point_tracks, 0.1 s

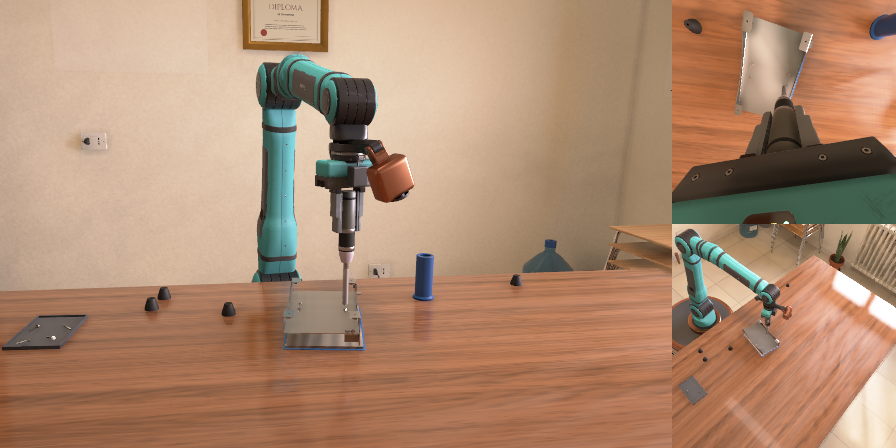R 20 2 1030, -2 98 20, 87 -8 49, 30. Base. Camera 418, 2 -98 -21
0: (347.0, 159.4, 1.006)
1: (333.8, 225.2, 1.018)
2: (357.0, 222.9, 1.043)
base: (0.000, 0.000, 0.000)

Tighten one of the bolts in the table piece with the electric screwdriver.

0: (347.2, 163.2, 1.007)
1: (340.9, 228.1, 1.027)
2: (350.1, 227.2, 1.037)
